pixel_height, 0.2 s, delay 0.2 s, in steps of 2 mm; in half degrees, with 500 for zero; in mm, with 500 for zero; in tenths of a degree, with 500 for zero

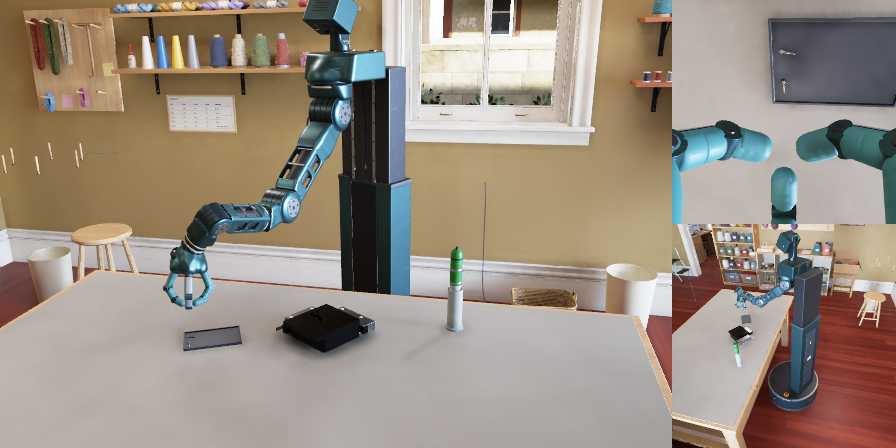R -389 678 1456, -6 99 -16, 95 0 -31, 20, tips 0 -18 137, 16 9 137, -16 9 137. Base. Camera 1548, -1 30 95, 100 3 0

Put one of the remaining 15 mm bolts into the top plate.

R189322413501500500501t500500500i500500500m500500500 B500500500
